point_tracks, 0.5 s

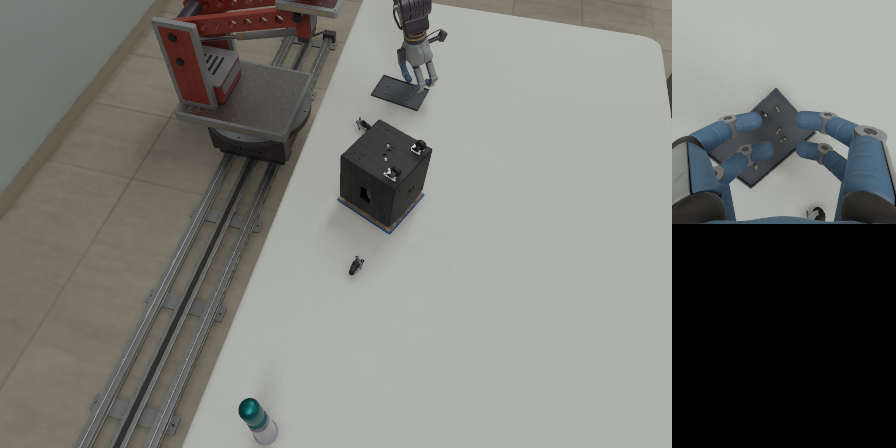R 235 -402 1391, 19 56 81, 39 71 -58, 32, tips 18 -29 131, 18 19 131, -18 21 131, -18 -19 131. Base. Camera 1001, 0 -54 -84
0: (414.9, 46.8, 1.294)
1: (412.8, 77.5, 1.406)
2: (421.8, 87.5, 1.376)
3: (0.018, -0.029, 0.131)
4: (0.018, 0.019, 0.131)
5: (-0.018, 0.021, 0.131)
6: (-0.018, -0.019, 0.131)
base: (0.000, 0.000, 0.000)

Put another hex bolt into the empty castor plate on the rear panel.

0: (414.0, 50.7, 1.308)
1: (417.4, 83.8, 1.410)
2: (418.0, 90.6, 1.391)
3: (0.018, -0.014, 0.131)
4: (0.018, 0.012, 0.131)
5: (-0.018, 0.011, 0.131)
6: (-0.018, -0.012, 0.131)
